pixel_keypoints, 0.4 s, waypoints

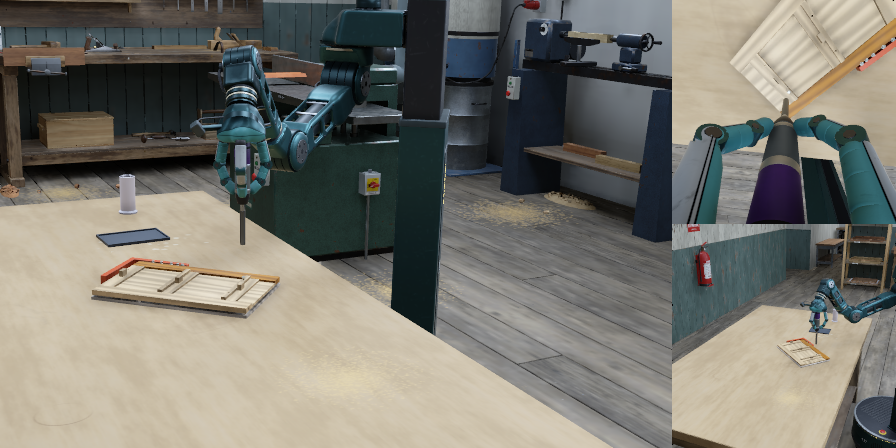R -178 -68 1726, 0 98 22, -5 -22 97, 23, tips 0 -21 151, 17 10 151, -16 9 150. Base. Camera 593, 3 -97 -26

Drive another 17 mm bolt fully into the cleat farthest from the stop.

R404352500405447505406443496t501524487i476475479m516488490
